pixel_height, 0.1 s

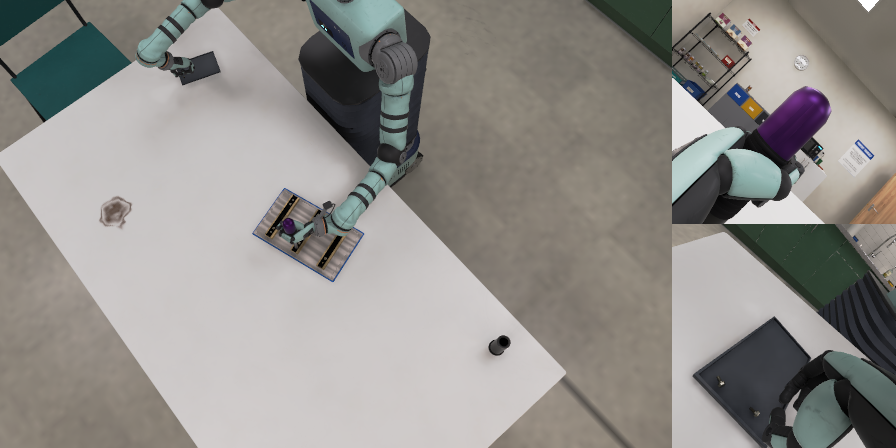R -632 1880 1272, -11 99 -5, 92 12 37, 1, tips 15 29 91, 15 49 92, 5 36 63. L -258 1728 634, -92 -11 38, 37 8 93, 0, tips 30 -53 87, 16 -28 65, 5 -26 63. Base. Camera 1909, -4 94 34, 100 5 0

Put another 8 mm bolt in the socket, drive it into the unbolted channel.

R184074029500500500501t500500499i500500500m500500500 L275225177501500501500t497489493i500492476m500486484 B500500500
